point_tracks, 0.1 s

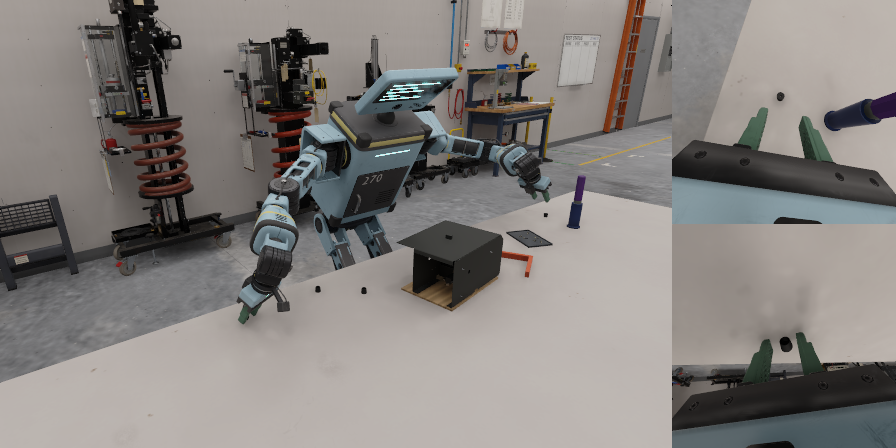R -236 244 1112, -42 73 53, -49 32 -81, 34. L 847 -110 1707, 56 58 59, 55 28 -79, 45. Base. Camera 624, -4 -94 -35
0: (261.7, 284.6, 1.048)
1: (253.7, 308.8, 1.134)
2: (240.5, 318.8, 1.090)
10: (531.7, 177.8, 1.636)
11: (547.2, 198.3, 1.681)
12: (532.5, 194.7, 1.732)
base: (0.000, 0.000, 0.000)

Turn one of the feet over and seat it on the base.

0: (261.4, 285.4, 1.048)
1: (253.5, 309.6, 1.134)
2: (240.2, 319.5, 1.090)
10: (531.6, 177.7, 1.636)
11: (547.2, 198.2, 1.681)
12: (532.5, 194.7, 1.732)
